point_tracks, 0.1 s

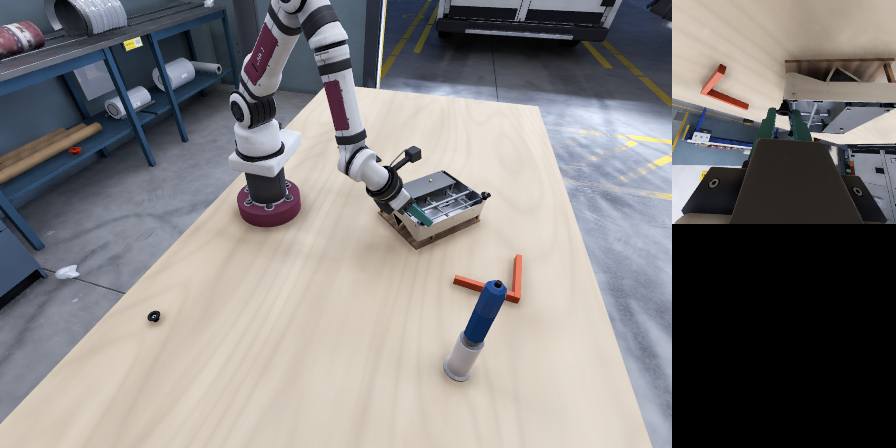R 198 -16 760, 66 40 64, -33 -61 72, 22. Camera 591, 0 -75 -66
0: (393.3, 192.0, 0.683)
1: (427.4, 221.8, 0.745)
2: (417.6, 210.6, 0.775)

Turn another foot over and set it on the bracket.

0: (393.5, 192.1, 0.683)
1: (426.7, 221.0, 0.747)
2: (418.3, 211.4, 0.773)
